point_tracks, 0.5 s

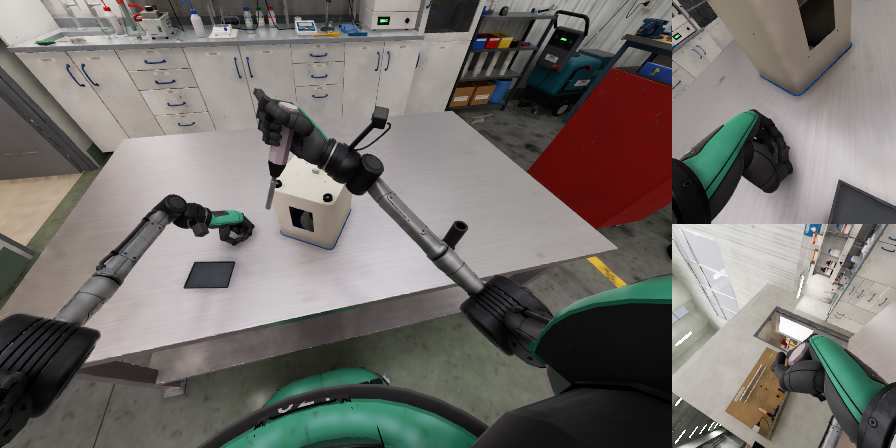R -138 -178 351, -81 3 -59, -38 -79 48, 0, tips 36 65 102, 20 37 70, 6 35 70, -9 30 68, -21 28 67. L -289 52 704, 13 72 68, -65 58 -49, 0, tips 18 -40 105, 19 -54 106, 7 -44 67, -10 -42 60, -22 -41 54. Base. Camera 574, 2 -64 -77
0: (313.3, 126.5, 0.422)
1: (248.4, 112.8, 0.346)
2: (245.9, 105.8, 0.356)
3: (0.036, 0.065, 0.102)
4: (0.020, 0.037, 0.070)
5: (0.006, 0.035, 0.070)
6: (-0.009, 0.030, 0.068)
7: (-0.021, 0.028, 0.067)
10: (225.4, 210.7, 0.621)
11: (240.4, 241.5, 0.699)
12: (245.8, 237.6, 0.708)
13: (0.018, -0.040, 0.105)
14: (0.019, -0.054, 0.106)
15: (0.007, -0.044, 0.067)
16: (-0.010, -0.042, 0.060)
17: (-0.022, -0.041, 0.054)
base: (0.000, 0.000, 0.000)

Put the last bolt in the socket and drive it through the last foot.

0: (313.2, 125.9, 0.421)
1: (248.1, 112.4, 0.346)
2: (245.6, 105.5, 0.355)
3: (0.034, 0.072, 0.098)
4: (0.021, 0.043, 0.053)
5: (0.006, 0.043, 0.056)
6: (-0.010, 0.041, 0.051)
7: (-0.023, 0.040, 0.047)
10: (223.9, 207.9, 0.613)
11: (239.1, 239.5, 0.689)
12: (244.6, 235.6, 0.699)
13: (0.018, -0.043, 0.104)
14: (0.020, -0.051, 0.106)
15: (0.007, -0.044, 0.066)
16: (-0.011, -0.041, 0.059)
17: (-0.021, -0.041, 0.053)
